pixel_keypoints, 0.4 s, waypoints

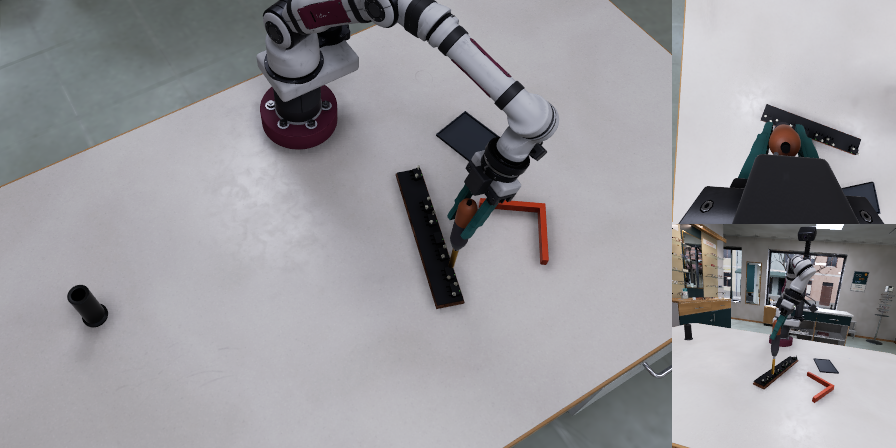R 213 -2 1144, -29 61 74, -45 -76 46, 32. Camera 1184, -1 -51 -86

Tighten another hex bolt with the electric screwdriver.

R656428502627504508620490495
